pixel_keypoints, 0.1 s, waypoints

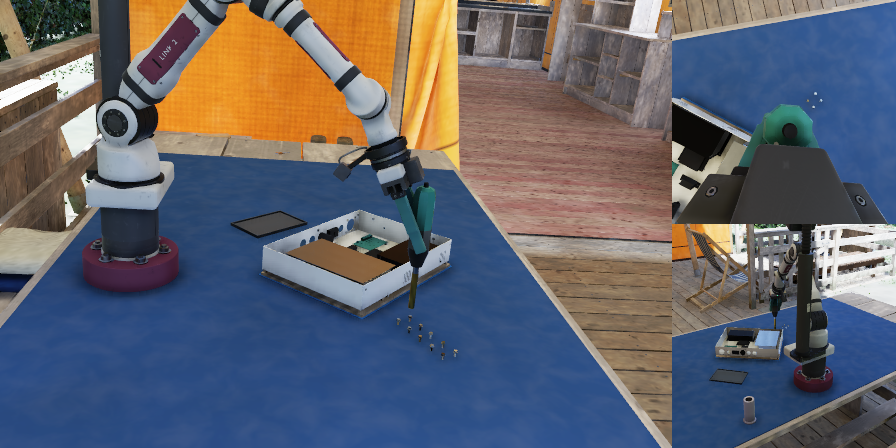R 139 28 1114, 36 91 22, -26 32 -91, 34. Camera 557, 8 -93 -35

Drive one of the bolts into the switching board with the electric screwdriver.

R558422499584519486583525513
